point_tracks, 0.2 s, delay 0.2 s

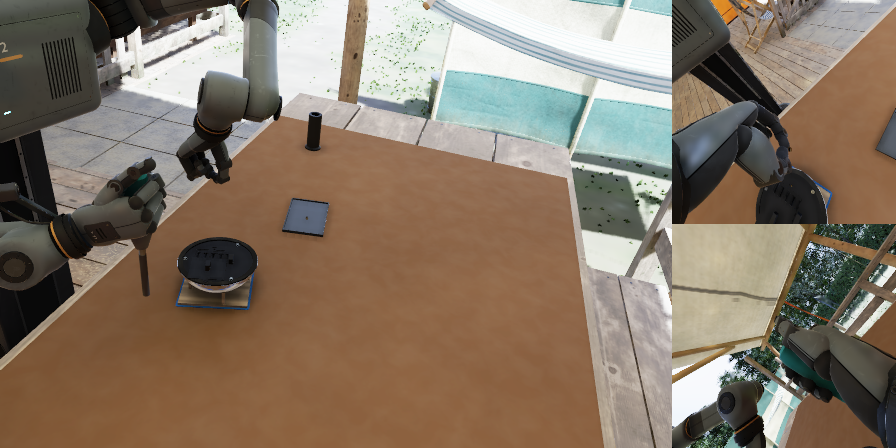R -255 -77 790, 46 -69 56, 86 19 -47, 0, tips 69 94 78, 24 36 85, 6 25 70, -12 22 62. L -235 -81 1061, 16 82 56, 84 18 -51, 0, tips 17 -40 107, 24 -51 109, 6 -44 65, -13 -42 58. Base. Camera 1478, 10 -83 -55
0: (101.7, 227.1, 0.722)
1: (154.8, 169.3, 0.794)
2: (164.6, 171.2, 0.785)
3: (0.069, 0.094, 0.078)
4: (0.024, 0.036, 0.085)
5: (0.006, 0.025, 0.070)
6: (-0.012, 0.022, 0.062)
10: (196.1, 125.5, 0.994)
11: (218.4, 182.4, 1.056)
12: (211.0, 180.9, 1.066)
13: (0.017, -0.040, 0.107)
14: (0.024, -0.051, 0.109)
15: (0.006, -0.044, 0.065)
16: (-0.013, -0.042, 0.058)
base: (0.000, 0.000, 0.000)

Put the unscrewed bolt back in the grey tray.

0: (101.4, 226.0, 0.721)
1: (154.7, 168.6, 0.794)
2: (164.4, 170.5, 0.785)
3: (0.066, 0.095, 0.079)
4: (0.024, 0.034, 0.079)
5: (0.006, 0.026, 0.065)
6: (-0.012, 0.024, 0.057)
10: (197.0, 122.9, 0.978)
11: (218.4, 177.4, 1.052)
12: (209.2, 176.8, 1.058)
13: (0.018, -0.041, 0.106)
14: (0.024, -0.047, 0.106)
